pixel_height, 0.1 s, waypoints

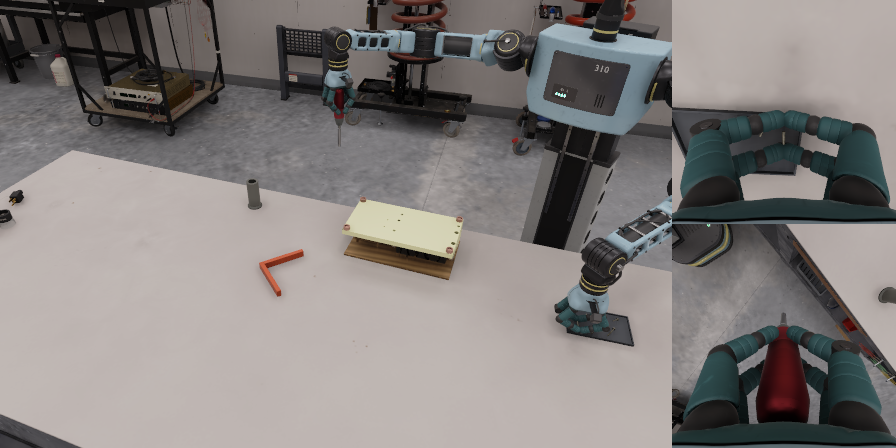R 8 657 1540, 1 100 -3, -90 0 -43, 7, tips 19 -13 128, 19 11 128, -19 11 128, -19 -13 128. L 581 919 828, 0 100 -3, -97 1 25, 0, tips 19 6 108, 19 -6 108, -19 -5 107, -19 4 107. Base. Camera 929, 0 59 81, 100 0 0

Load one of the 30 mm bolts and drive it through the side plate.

R358119255487496488493t500503498i502490496m502491496r502513495 L578322019501542500500t500498499i500503498m500501499r500499499 B499500500
